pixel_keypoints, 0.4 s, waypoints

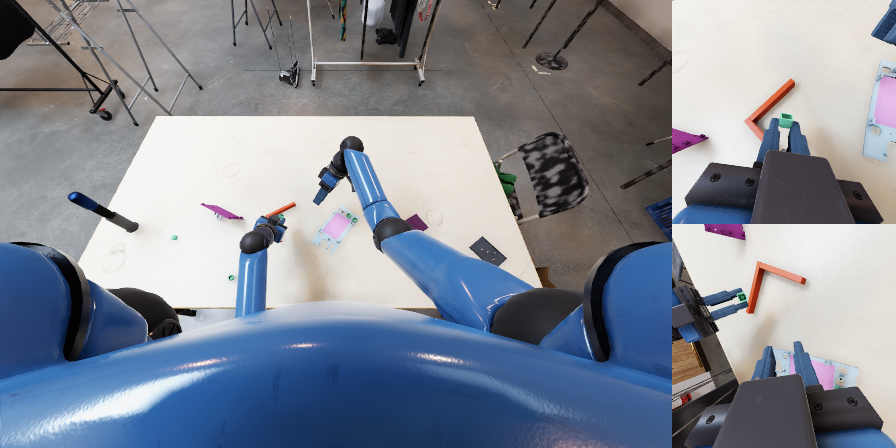R -62 -93 833, -50 64 58, 33 -48 81, 28. L -212 -13 841, 7 -31 95, 90 43 7, 16. Base. Head 0 63. Camera 821, 0 -45 -89

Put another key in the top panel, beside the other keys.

R491427512471466497476460500 L451501524467484511463479512 B500500500 E501500
